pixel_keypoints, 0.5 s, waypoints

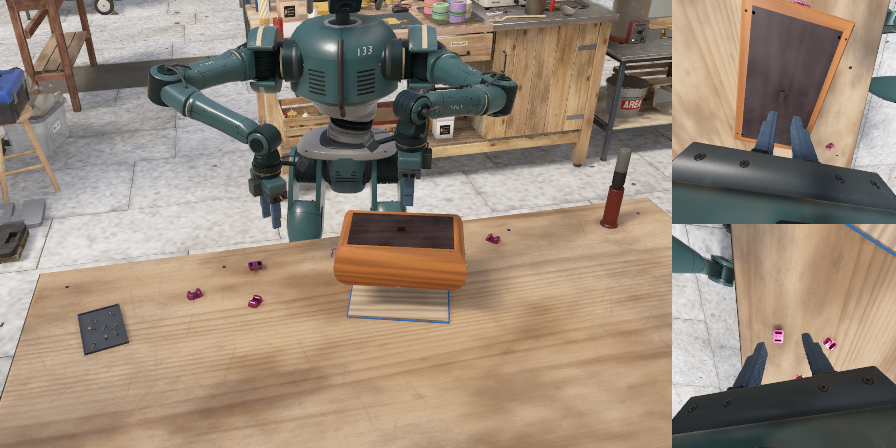R -158 -15 1633, 2 85 53, 49 45 -75, 49. L 159 -59 1458, 3 85 53, 13 -52 84, 20. Base. Camera 994, -3 -85 -53

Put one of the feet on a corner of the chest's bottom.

R413473529416525527419545528 L573384500
